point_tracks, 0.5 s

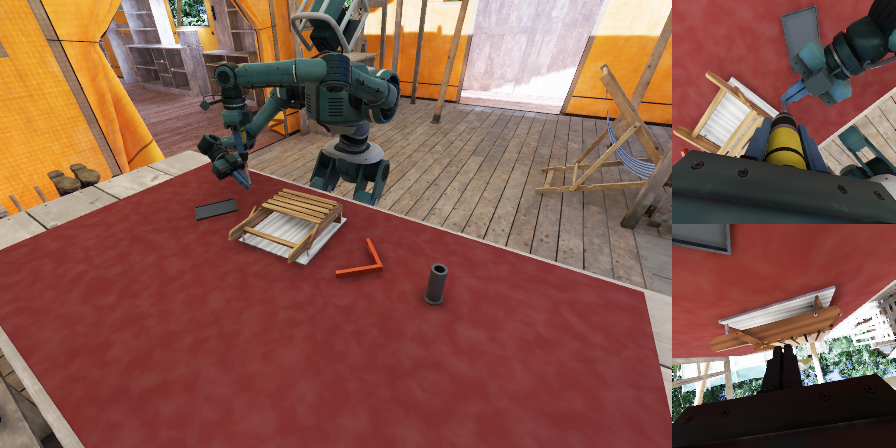R -310 -138 1058, 71 70 -11, 57 -48 66, 2. L -302 -250 971, 1 82 58, 3 -58 82, 34. Base. Camera 598, -2 -82 -57
0: (224.0, 160.7, 1.071)
1: (244.3, 184.9, 1.051)
2: (249.1, 182.4, 1.065)
10: (234.0, 107.0, 0.901)
11: (243.8, 142.6, 0.993)
12: (239.0, 148.8, 0.949)
base: (0.000, 0.000, 0.000)

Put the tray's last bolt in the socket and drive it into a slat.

0: (224.0, 160.7, 1.072)
1: (243.4, 185.4, 1.048)
2: (250.0, 182.0, 1.068)
10: (234.0, 106.6, 0.901)
11: (242.3, 144.2, 0.978)
12: (240.6, 146.4, 0.962)
